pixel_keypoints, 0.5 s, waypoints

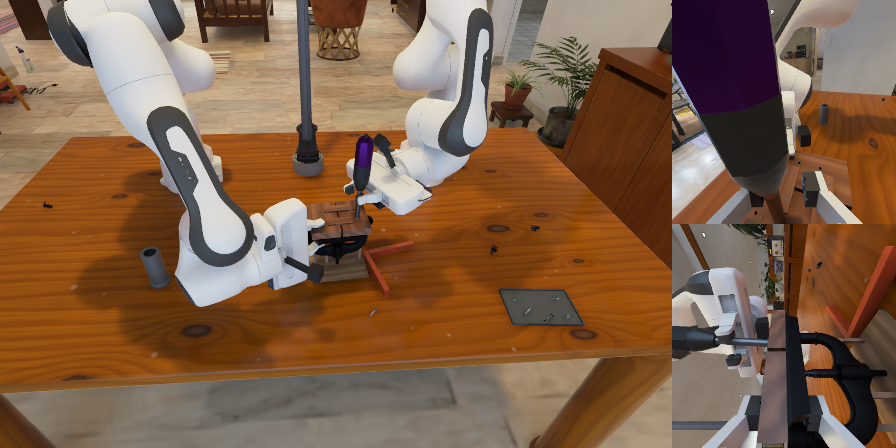R -37 20 828, 82 -35 45, -2 78 63, 34. L 42 -63 813, -86 38 -34, -50 -50 71, 30. Camera 669, 1 -78 -63

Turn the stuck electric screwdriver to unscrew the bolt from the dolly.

R430546501481507513482518487 L573435477518448496525463496
